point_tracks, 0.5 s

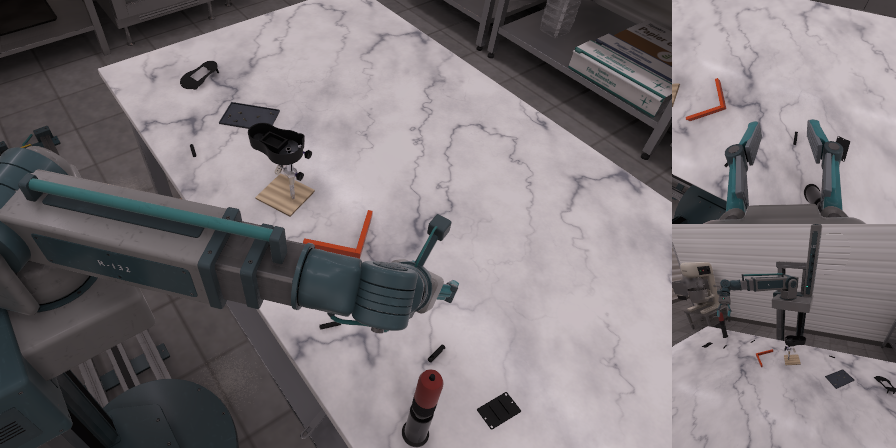R 151 87 860, 41 1 91, 83 41 -37, 57. Base. Camera 972, 0 -65 -76
0: (408.9, 285.1, 0.750)
1: (408.9, 267.0, 0.874)
2: (452.4, 288.9, 0.846)
base: (0.000, 0.000, 0.000)

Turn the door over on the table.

0: (408.4, 284.7, 0.751)
1: (408.6, 266.7, 0.875)
2: (452.1, 288.5, 0.846)
base: (-0.001, -0.080, -0.001)
